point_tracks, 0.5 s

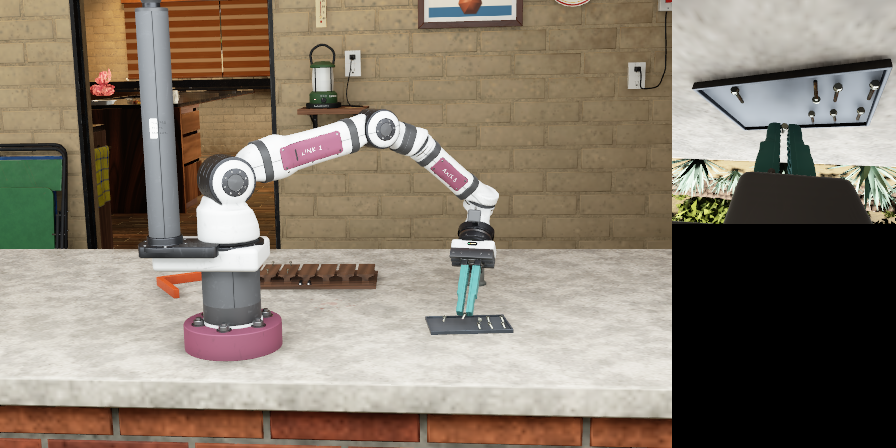R 237 154 1628, -20 83 -52, 95 4 -31, 6. Camera 487, -2 -98 -18
0: (472.2, 251.8, 1.690)
1: (457.0, 306.8, 1.632)
2: (471.2, 307.8, 1.624)

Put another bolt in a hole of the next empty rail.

0: (437.2, 219.6, 1.720)
1: (424.0, 278.1, 1.683)
2: (434.6, 279.6, 1.681)
